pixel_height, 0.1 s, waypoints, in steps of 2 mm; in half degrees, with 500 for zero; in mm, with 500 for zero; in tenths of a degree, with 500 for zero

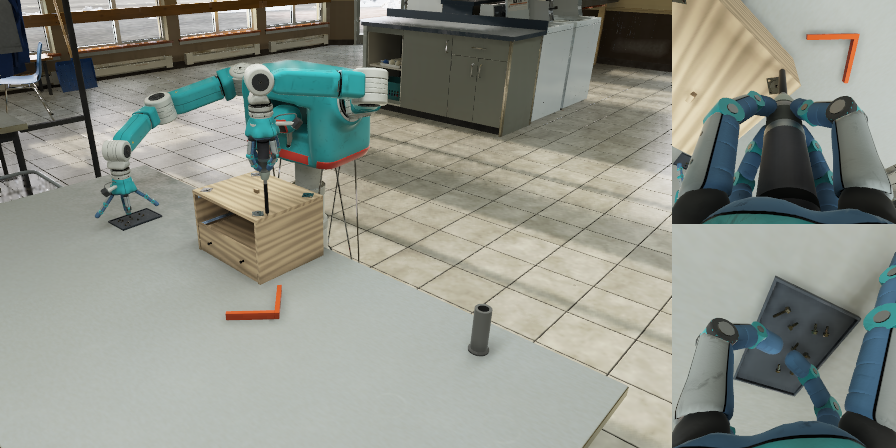R -691 783 1743, 0 100 0, -48 0 88, 8, tips 0 -11 111, 93 0 111, 0 11 111, -96 0 109. L -182 492 1391, 2 100 -2, 72 -2 -69, 22, tips 0 16 122, 17 0 122, 0 -20 122, -19 0 122. Base. Camera 1588, 0 43 90, 100 0 0

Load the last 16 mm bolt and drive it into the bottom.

R127212402500501500499t500500500i502500498m500500500r500500501 L264166545500500500485t499474482i465507473m497530479r537507470 B499500499
